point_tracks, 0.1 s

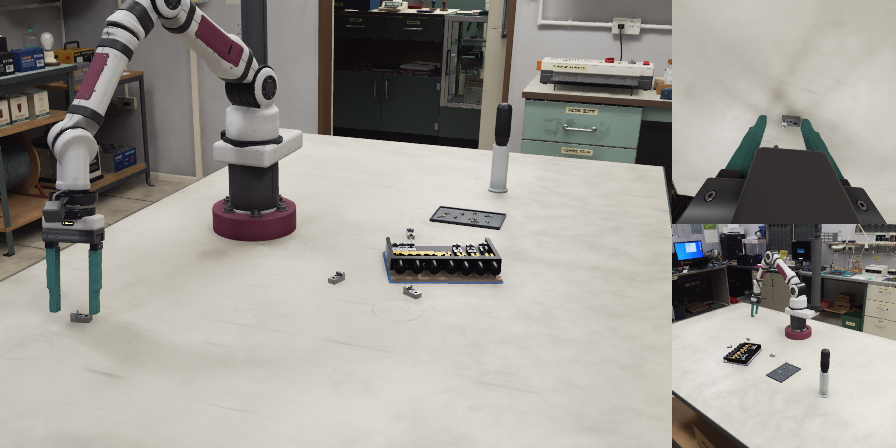R -397 123 1174, -3 99 13, 99 4 -10, 50. Camera 532, 1 -94 -33
0: (72.7, 225.6, 1.159)
1: (51.5, 302.7, 1.177)
2: (96.1, 305.1, 1.171)

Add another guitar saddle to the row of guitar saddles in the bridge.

0: (72.7, 225.5, 1.159)
1: (64.1, 303.3, 1.175)
2: (83.4, 304.4, 1.173)
